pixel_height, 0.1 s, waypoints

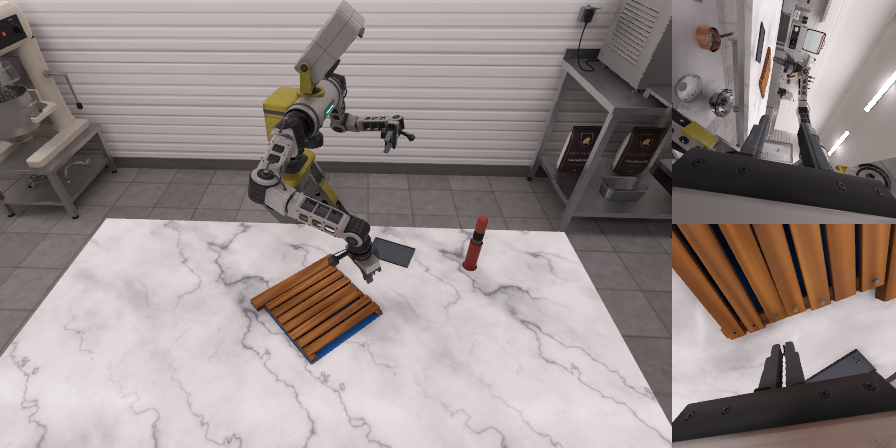R 85 921 819, 19 98 10, -50 1 86, 6. L 200 847 1478, -32 -1 -95, 0 -100 1, 40. Base. Camera 987, -1 65 76, 100 1 0

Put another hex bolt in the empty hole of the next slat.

R364288064515516472494 L386144140 B500500500
